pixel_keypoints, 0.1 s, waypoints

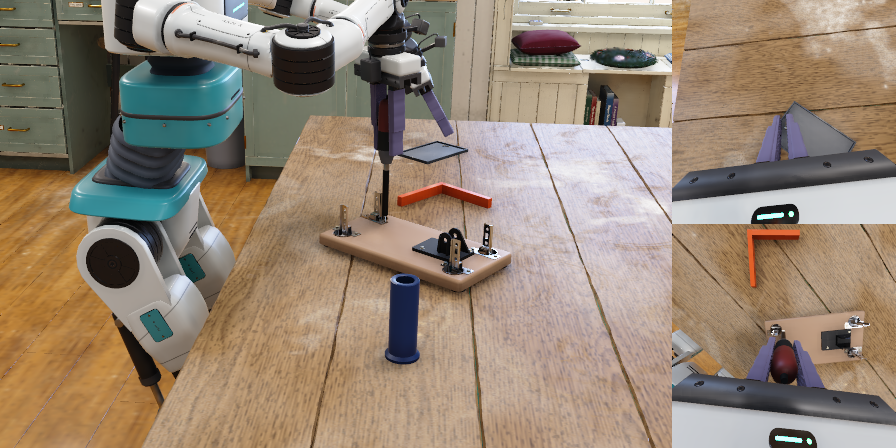R 92 -138 1593, 4 92 40, 56 31 -77, 33. L 263 -225 2152, 49 82 29, -4 36 -93, 11. Base. Camera 619, 1 -93 -36

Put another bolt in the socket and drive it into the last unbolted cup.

R550282501548379492555384508 L586293500 B499500500
